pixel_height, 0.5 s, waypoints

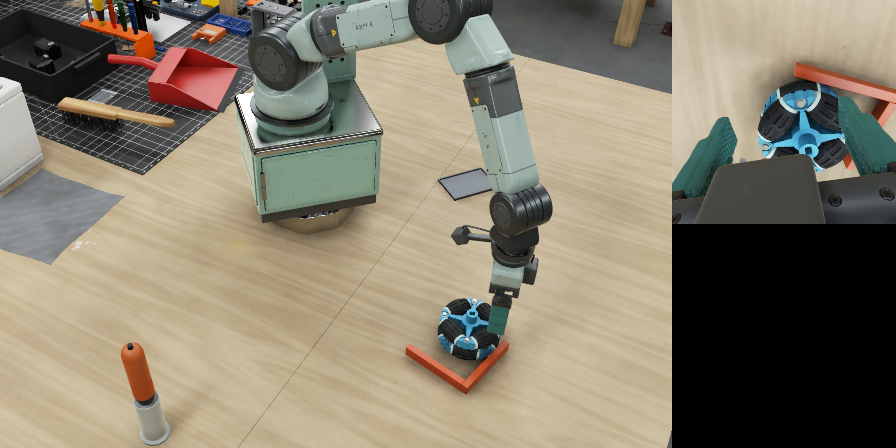R 288 994 908, 0 100 0, -28 0 -96, 94. Camera 1082, 0 66 75, 100 0 0

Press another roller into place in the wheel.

R499313091500500500500
